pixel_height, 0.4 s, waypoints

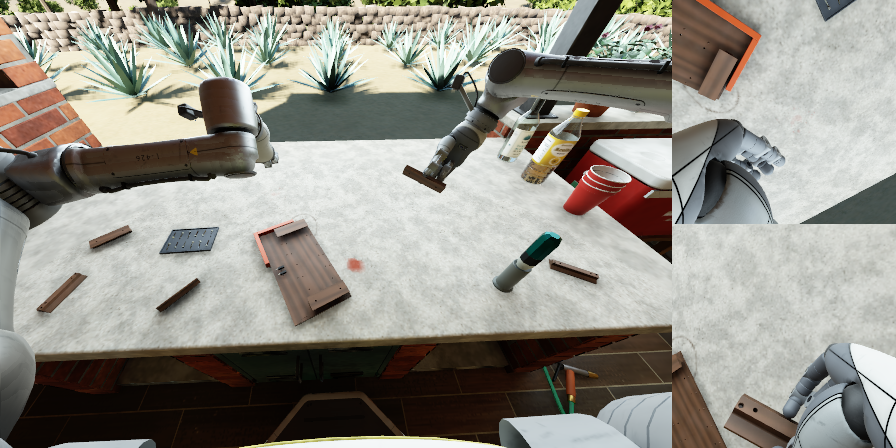R 208 311 451, -67 47 -57, 14 83 53, 17, tips 16 28 122, 17 74 124, 7 49 67, -11 46 60. L -200 254 570, -11 7 99, -8 -99 6, 104, tips 9 10 133, 25 -113 135, 6 -113 135, -11 -113 132. Base. Camera 547, 0 72 69, 100 0 0

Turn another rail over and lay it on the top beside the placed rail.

R406172258479528499484t502515495i502485494m500500500r500500500 L273134290516517527500t500500500i500500500m500500500 B500500500
